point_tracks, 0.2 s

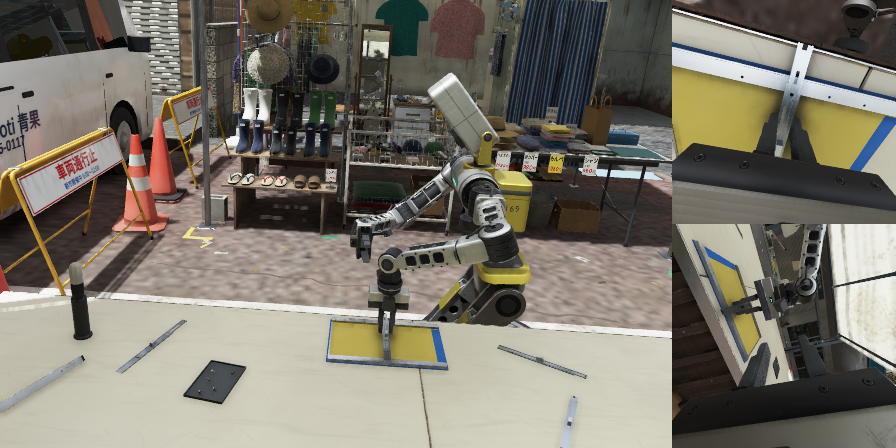R 96 90 1791, 4 34 -94, 4 -94 -34, 40. L 141 295 1623, -5 94 35, 100 6 -3, 18. Base. Camera 1608, 5 -94 -34
0: (362.3, 237.6, 1.904)
1: (365.1, 260.5, 1.802)
2: (366.1, 242.7, 1.781)
10: (388.1, 289.0, 1.581)
11: (391.3, 327.4, 1.623)
12: (378.0, 326.5, 1.624)
base: (0.000, 0.000, 0.000)

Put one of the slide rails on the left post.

0: (362.4, 237.7, 1.904)
1: (365.1, 260.5, 1.802)
2: (366.1, 242.7, 1.781)
10: (387.9, 287.9, 1.586)
11: (387.9, 326.0, 1.628)
12: (380.9, 325.5, 1.628)
